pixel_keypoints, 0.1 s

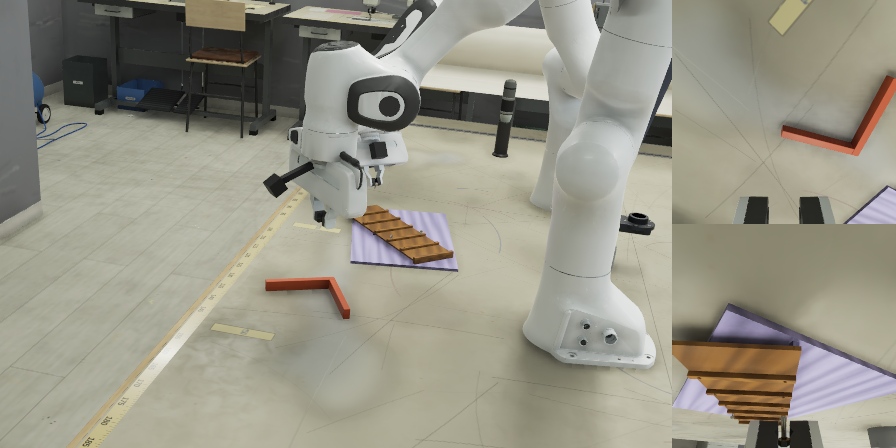R 90 -102 1956, 18 98 -10, 85 -10 51, 6. L -19 -11 1370, -7 93 37, -49 -36 80, 17. Camera 701, 7 -93 -37

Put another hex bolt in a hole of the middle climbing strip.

R526375481535447475541447473 L492385500
